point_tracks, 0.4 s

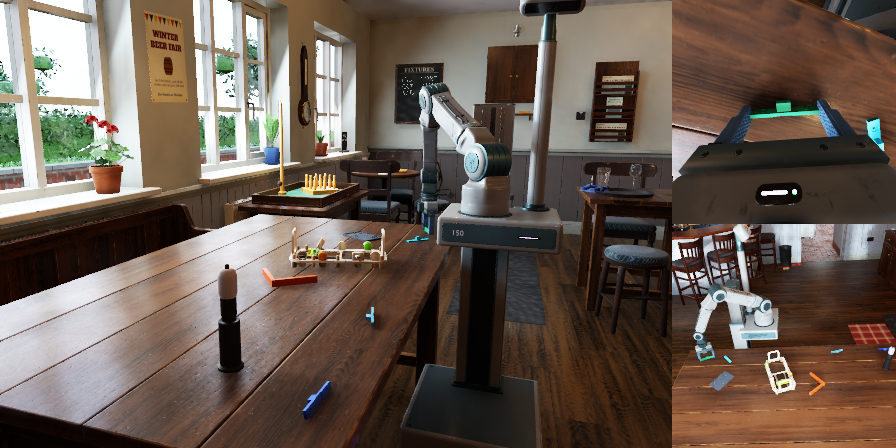R 382 22 2108, 0 98 19, 6 19 -98, 88. Base. Camera 444, 0 -98 -19
0: (428.2, 199.7, 2.085)
1: (424.1, 225.8, 2.161)
2: (430.3, 231.1, 2.055)
base: (0.000, 0.000, 0.000)

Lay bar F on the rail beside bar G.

0: (422.1, 193.9, 2.078)
1: (421.1, 220.5, 2.152)
2: (420.9, 225.2, 2.051)
